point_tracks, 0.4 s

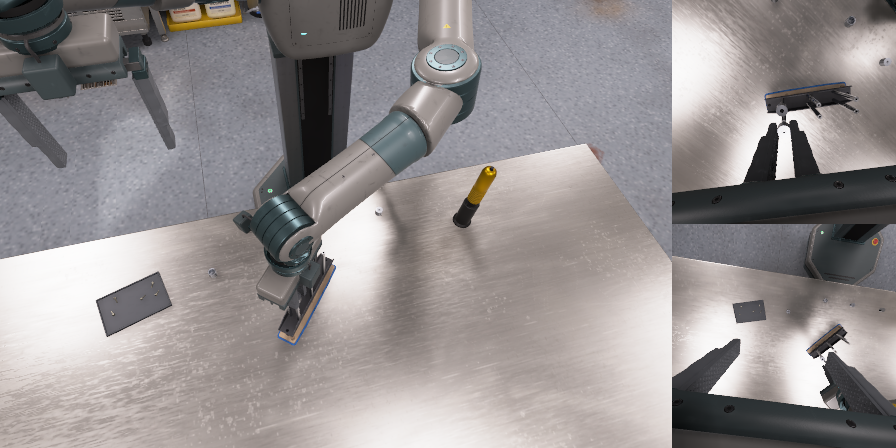R -293 -103 538, -3 50 87, 97 -20 15, 128. L -75 135 764, -3 50 86, 44 -77 46, 18. Camera 922, 3 -50 -87
0: (63.2, 70.3, 0.434)
1: (53.3, 155.1, 0.527)
2: (170.8, 135.4, 0.549)
10: (290.7, 269.2, 0.661)
11: (299.8, 286.5, 0.773)
12: (290.1, 303.7, 0.756)

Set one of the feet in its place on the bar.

0: (62.7, 70.4, 0.434)
1: (53.0, 155.1, 0.527)
2: (170.4, 135.4, 0.549)
10: (290.6, 270.3, 0.663)
11: (297.6, 291.3, 0.772)
12: (292.4, 300.5, 0.762)
